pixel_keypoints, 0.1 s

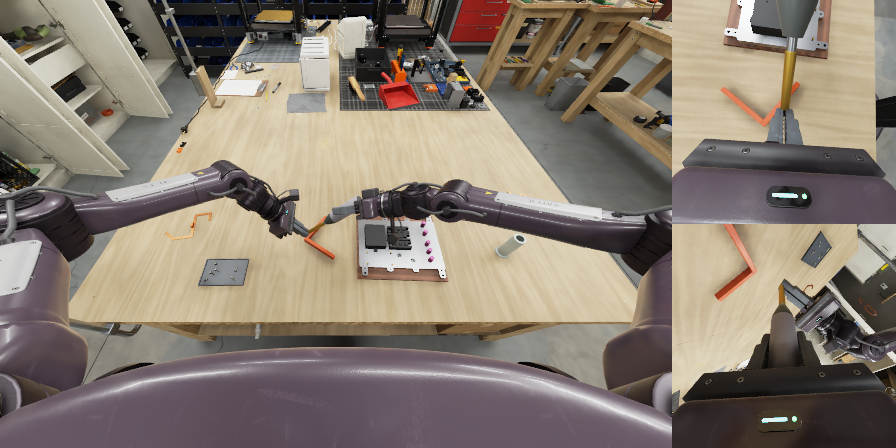R 15 -41 630, -83 5 56, -54 22 -81, 36. L -100 27 715, 55 48 69, 0 82 -57, 2. Base. Head 0 55. Camera 725, 0 -57 -82

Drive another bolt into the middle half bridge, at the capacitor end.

R543472502505477478502478525 L441482500467513503468508495 B500500500
